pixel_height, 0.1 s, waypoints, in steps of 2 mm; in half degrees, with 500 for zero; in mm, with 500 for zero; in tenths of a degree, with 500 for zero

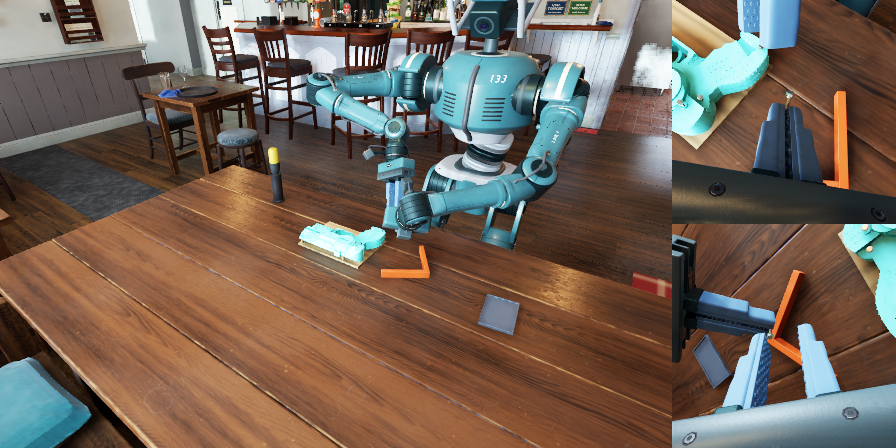R 149 509 959, -7 82 -57, -51 46 73, 24. L 161 553 904, -1 68 73, 98 16 -14, 2. Base. Camera 1443, -1 51 86, 100 3 0

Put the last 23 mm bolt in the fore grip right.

R393203468500500500501 L393223448507489488499 B500500500
